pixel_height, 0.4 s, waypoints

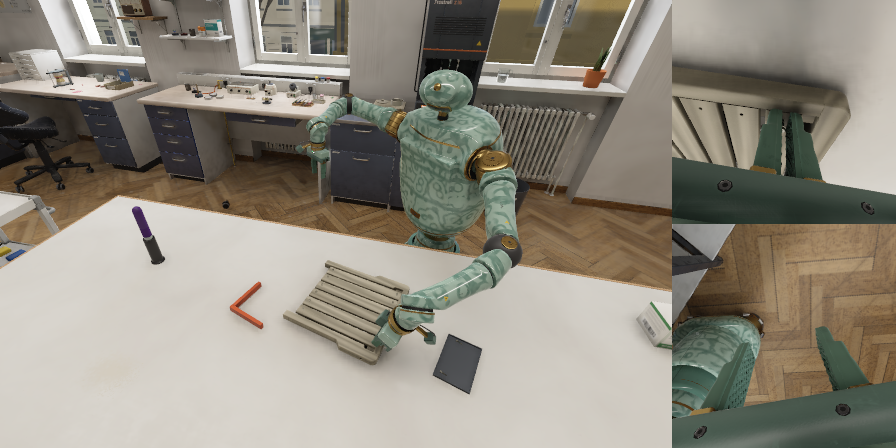R -78 672 1335, 0 100 0, -62 1 78, 58. L 118 780 534, -35 91 22, -55 0 -83, 6. Base. Camera 823, 0 58 81, 100 0 0

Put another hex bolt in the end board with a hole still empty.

R318172151 L377339042500500500494 B500500500
